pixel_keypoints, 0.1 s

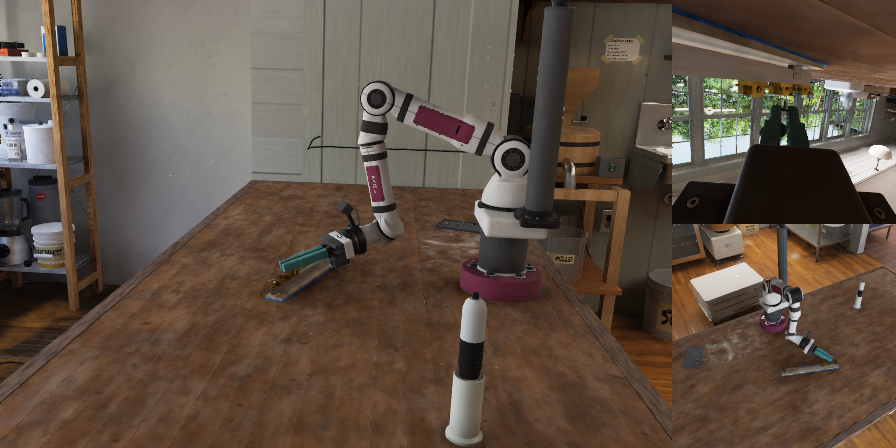R -101 85 1286, -89 32 -34, 42 24 -88, 6. Camera 470, 2 -97 -25

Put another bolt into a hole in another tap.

R501533500449559498452563503
